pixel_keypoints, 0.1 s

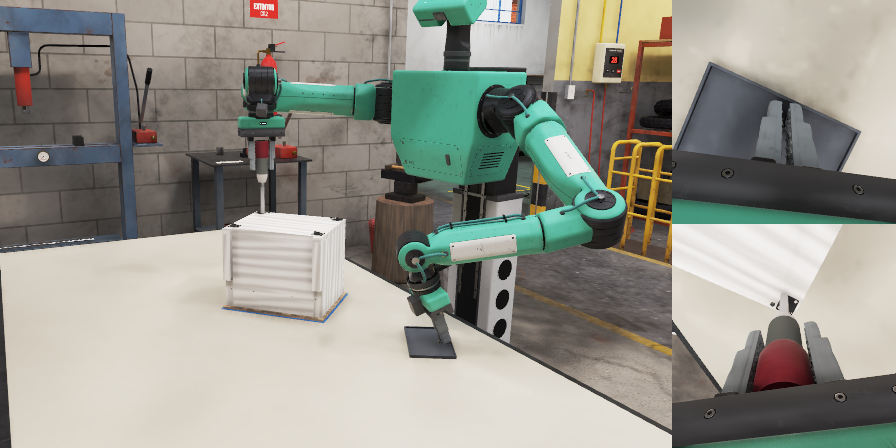R -188 -150 1562, -1 97 23, -95 6 -31, 36. L 231 239 1314, 35 88 31, 23 24 -94, 5. Base. Camera 559, 2 -97 -24

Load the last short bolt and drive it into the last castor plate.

R425342500434412500417413502 L589594501608669498603660503 B500500500
